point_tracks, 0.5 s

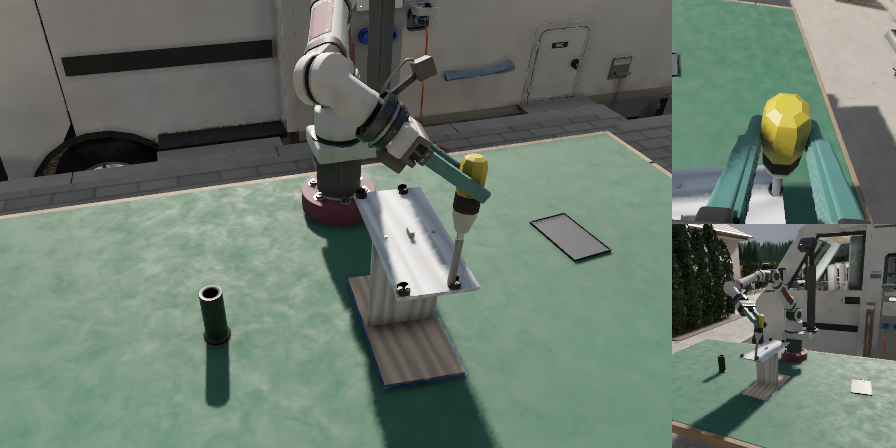R 183 -49 755, 82 51 28, 3 44 -90, 33. Camera 745, 0 -81 -58
0: (402.9, 135.4, 0.722)
1: (469.7, 178.2, 0.779)
2: (479.5, 193.8, 0.732)

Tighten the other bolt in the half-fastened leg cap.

0: (403.3, 130.1, 0.718)
1: (473.5, 177.6, 0.761)
2: (477.2, 183.5, 0.743)
